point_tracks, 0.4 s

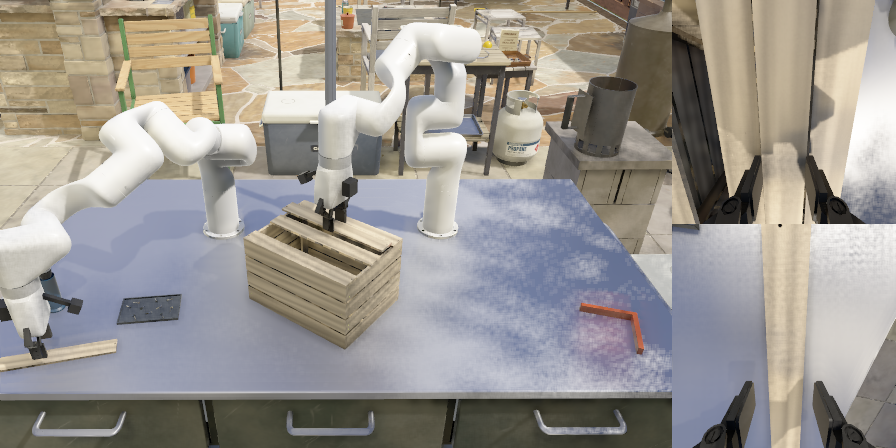R -664 262 1313, 0 85 53, 24 52 -82, 58. L -3 -15 1434, 0 85 53, 60 -42 68, 41. Camera 976, 0 -85 -53
0: (24.5, 298.2, 1.250)
1: (42.5, 328.3, 1.345)
2: (36.6, 351.8, 1.282)
10: (333.9, 173.2, 1.370)
11: (341.2, 211.7, 1.455)
12: (326.0, 222.1, 1.413)

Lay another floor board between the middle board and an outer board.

0: (25.6, 301.1, 1.254)
1: (43.4, 330.9, 1.349)
2: (37.6, 354.4, 1.286)
10: (333.6, 175.3, 1.371)
11: (340.1, 214.1, 1.453)
12: (327.1, 223.2, 1.418)
